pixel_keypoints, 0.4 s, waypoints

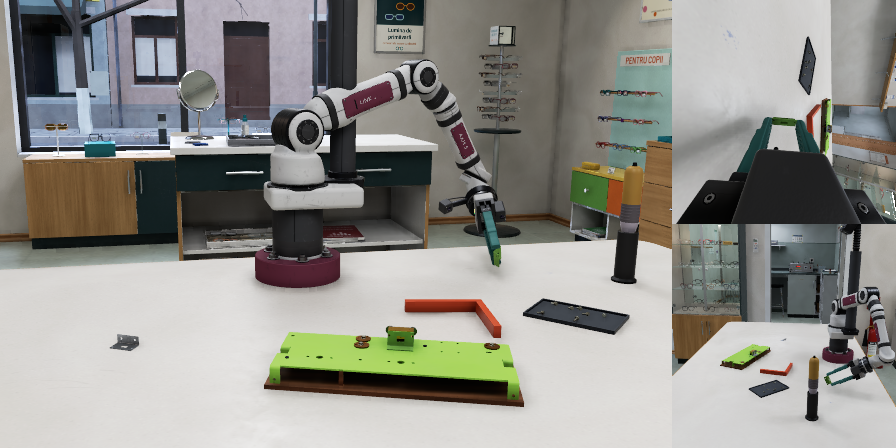R 322 55 1396, 1 66 -75, -19 -73 -65, 35. Camera 385, 1 -98 -20

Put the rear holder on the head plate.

R651476496661540490655533508
